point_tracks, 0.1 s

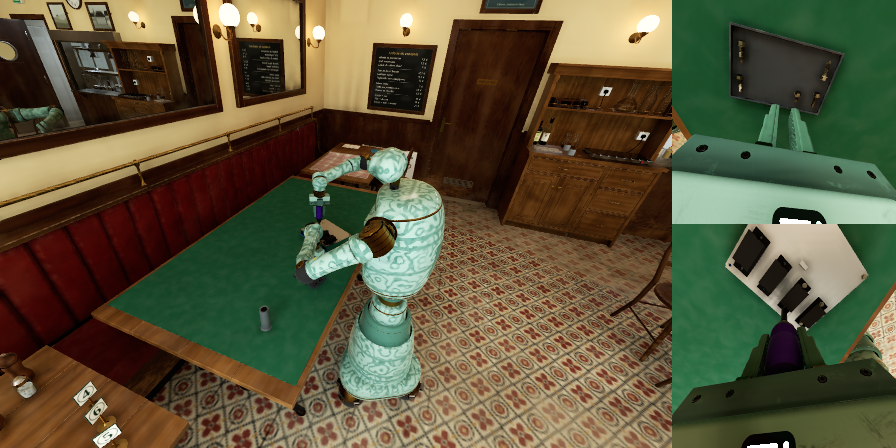R -96 -55 1600, -4 86 52, 99 -4 14, 37. L -117 217 1457, -4 85 52, -77 -36 53, 15. Base. Camera 996, 4 -85 -52
0: (318.5, 194.3, 1.538)
1: (313.3, 213.5, 1.596)
2: (323.2, 213.2, 1.604)
10: (312.6, 246.1, 1.395)
11: (310.1, 263.3, 1.466)
12: (315.0, 266.3, 1.448)
base: (0.000, 0.000, 0.000)

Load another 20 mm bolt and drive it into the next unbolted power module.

0: (318.4, 194.8, 1.540)
1: (314.0, 214.0, 1.598)
2: (322.3, 213.7, 1.605)
10: (313.2, 246.6, 1.392)
11: (310.7, 263.9, 1.463)
12: (315.7, 266.8, 1.445)
